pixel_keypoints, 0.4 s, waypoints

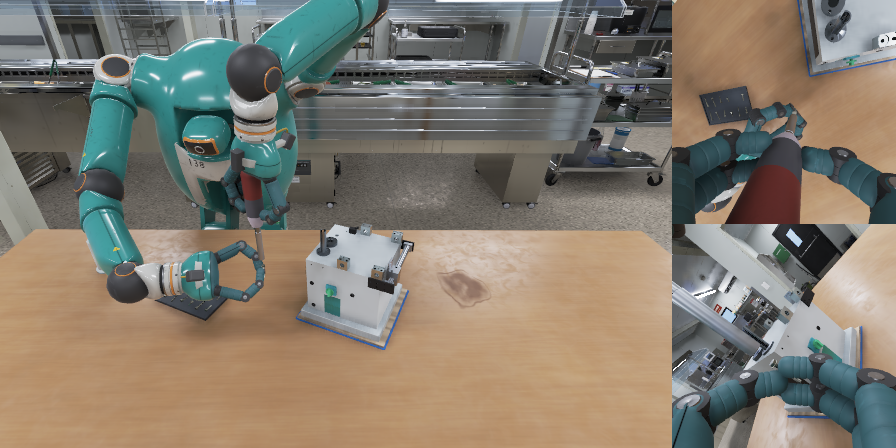R -133 87 705, 97 -7 22, 11 98 -17, 0, tips 0 -6 128, 12 4 130, -12 5 130. L -135 -15 635, -12 78 61, 77 46 -44, 21, tips 0 20 129, 12 -17 130, -12 -20 129. Base. Camera 607, 0 -84 -54

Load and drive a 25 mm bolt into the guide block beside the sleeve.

R363576500t500501500i500500499m500500499 L421399513428496516416486505t500488494i500512494m500510495 B500500500
